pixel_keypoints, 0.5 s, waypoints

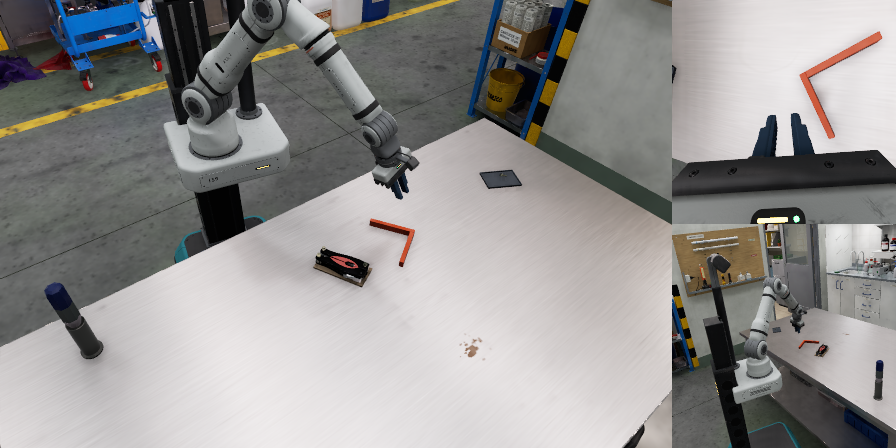R 181 -89 1315, 34 64 69, -65 69 -32, 17. Base. Camera 979, 2 -71 -70

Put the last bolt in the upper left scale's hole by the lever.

R579385539597426527586435540 B500500500
